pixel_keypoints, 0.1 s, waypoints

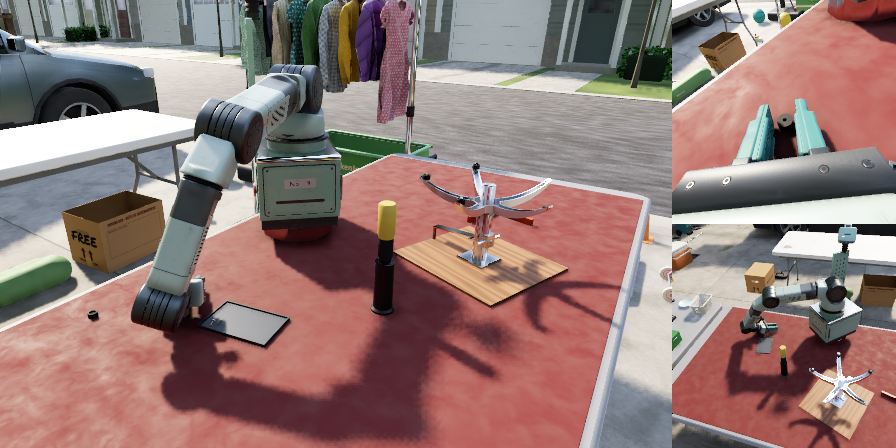R -312 128 1029, -9 -6 99, 100 -3 8, 27. Camera 548, 1 -92 -40

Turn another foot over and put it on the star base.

R340606500344590500364588500
